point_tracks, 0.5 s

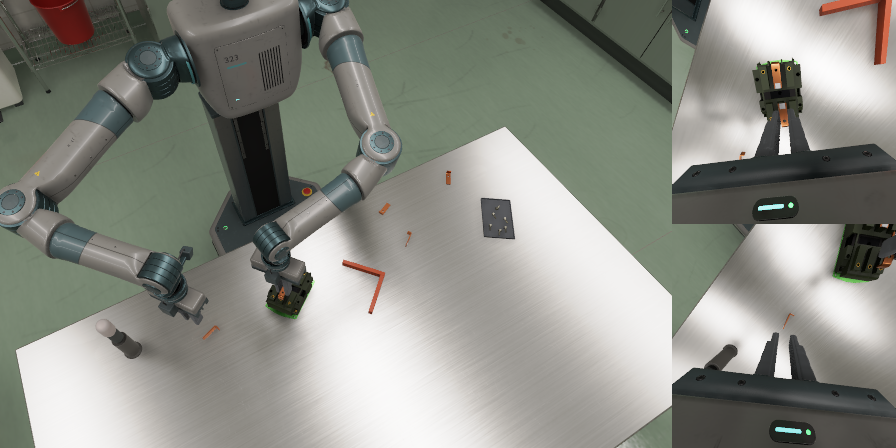R -361 234 1195, 0 51 86, 91 35 -21, 20. L -141 174 1280, 0 52 85, 93 32 -20, 14. Base. Camera 1293, 0 -52 -85
0: (178.7, 297.5, 1.092)
1: (185.3, 312.4, 1.199)
2: (198.7, 318.6, 1.191)
10: (278.3, 268.0, 1.178)
11: (288.7, 289.6, 1.277)
12: (277.2, 285.2, 1.284)
base: (0.000, 0.000, 0.000)

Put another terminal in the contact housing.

0: (179.1, 297.3, 1.092)
1: (185.6, 312.3, 1.199)
2: (199.0, 318.5, 1.191)
10: (275.6, 272.3, 1.186)
11: (284.9, 293.6, 1.285)
12: (275.2, 289.6, 1.291)
